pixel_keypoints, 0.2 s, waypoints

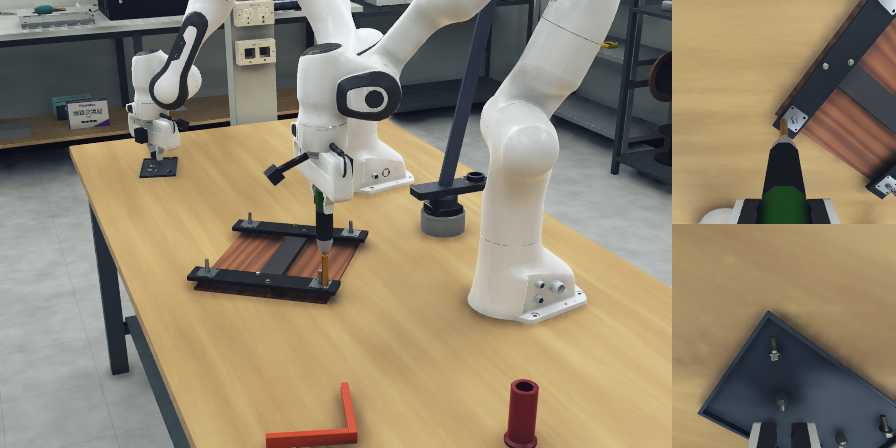R -494 -191 2419, 1 92 39, 68 28 -67, 9. L -23 -40 1607, 0 92 40, -38 -37 85, 30. Camera 789, -1 -92 -39

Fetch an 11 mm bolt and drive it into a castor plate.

R317332500317393501325398499 L486376501484466493488472509
